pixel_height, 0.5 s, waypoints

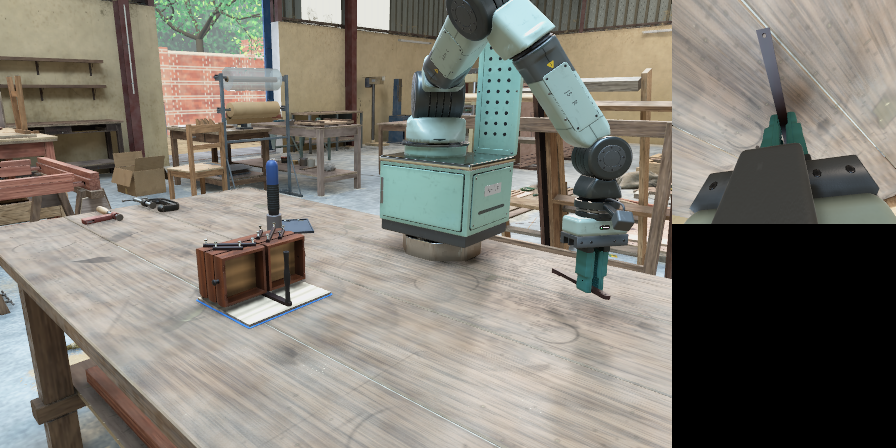R 447 331 814, 1 100 -6, 99 0 15, 11. Camera 389, 0 26 97, 100 1 0

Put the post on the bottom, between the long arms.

R495257116472475503496
